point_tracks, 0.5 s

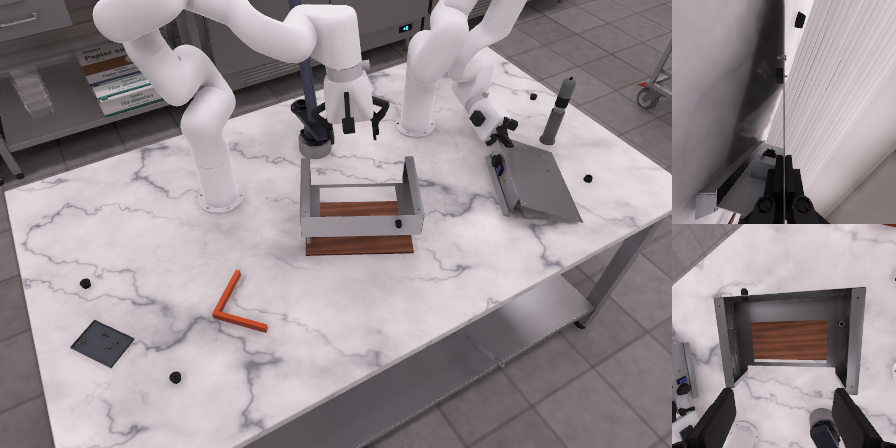R 39 -202 1180, 14 73 67, -99 8 11, 89. L 495 -240 1526, 34 78 -53, 36 -63 -69, 0. Camera 1049, 0 -66 -75
0: (345.8, 85.9, 1.100)
1: (376.4, 131.4, 1.174)
2: (328.5, 136.4, 1.186)
10: (483.8, 113.9, 1.589)
11: (506.1, 138.6, 1.519)
12: (502.1, 143.7, 1.533)

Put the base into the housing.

0: (345.8, 85.8, 1.100)
1: (376.4, 131.3, 1.174)
2: (328.5, 136.3, 1.186)
10: (484.7, 108.9, 1.576)
11: (506.4, 133.1, 1.503)
12: (502.7, 138.4, 1.517)
